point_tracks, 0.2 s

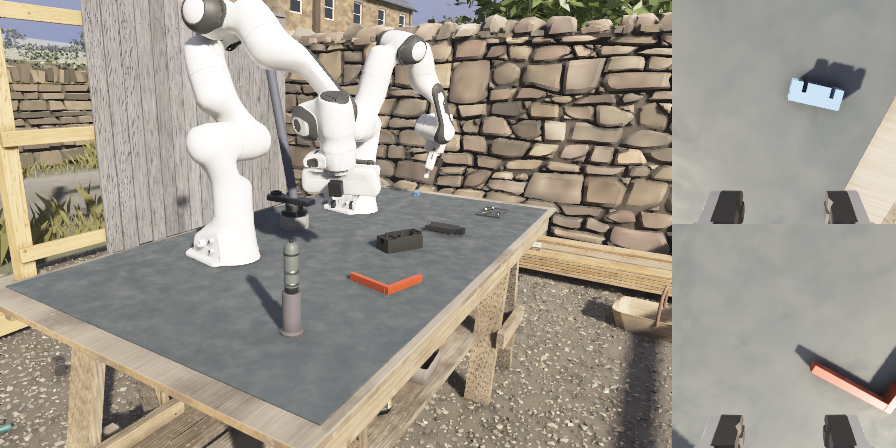R 17 -53 1317, 7 87 49, 95 9 -29, 40. L 412 -227 2296, -23 93 30, 20 -25 95, 40. Camera 490, 2 -96 -27
0: (338.2, 159.6, 1.259)
1: (330.4, 201.8, 1.326)
2: (352.4, 203.6, 1.308)
10: (433.4, 147.2, 2.261)
11: (426.2, 171.9, 2.325)
12: (425.7, 174.0, 2.268)

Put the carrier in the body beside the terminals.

0: (338.3, 159.6, 1.259)
1: (330.4, 201.8, 1.326)
2: (352.4, 203.6, 1.309)
10: (430.3, 147.2, 2.285)
11: (423.1, 171.6, 2.350)
12: (422.6, 173.8, 2.293)
